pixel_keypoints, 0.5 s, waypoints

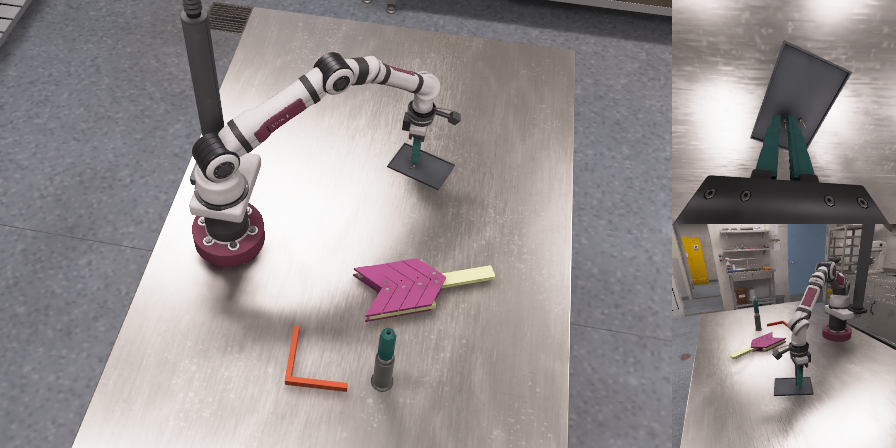R 205 -176 1999, -1 60 80, -25 77 -58, 10. Camera 1514, 1 -60 -80

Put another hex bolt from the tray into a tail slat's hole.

R590346496581388497579400497
